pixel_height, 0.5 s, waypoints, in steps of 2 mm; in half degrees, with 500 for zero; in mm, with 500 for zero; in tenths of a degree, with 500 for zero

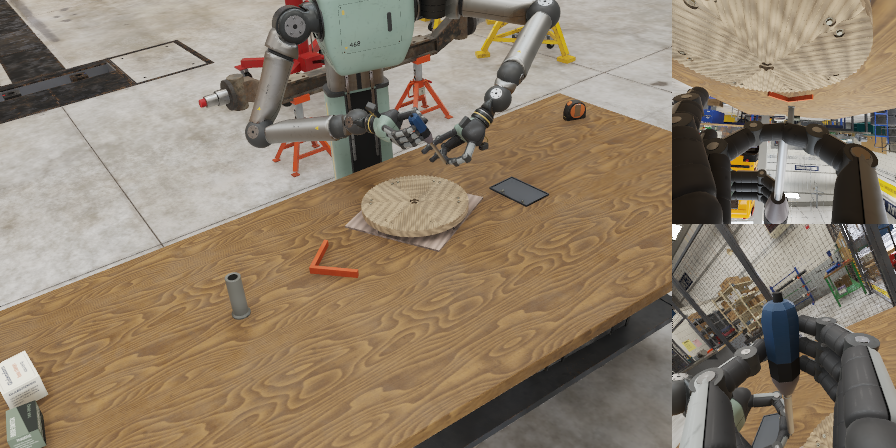R 139 760 1643, 70 -16 -70, -56 49 -67, 25, tips 0 -23 145, 23 20 147, 0 19 146, -23 19 146. L 218 896 1681, -69 59 -41, 50 -1 -86, 0, tips 0 7 128, 23 -78 145, 0 -5 131, -23 -77 145. Base. Camera 1801, -6 53 84, 99 11 0

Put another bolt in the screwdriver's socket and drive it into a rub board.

R418127519501500500485t500532485i500483494m500482493r500481493 L446162452499500500500t500497499i500499499m500507495r500500500 B500500500
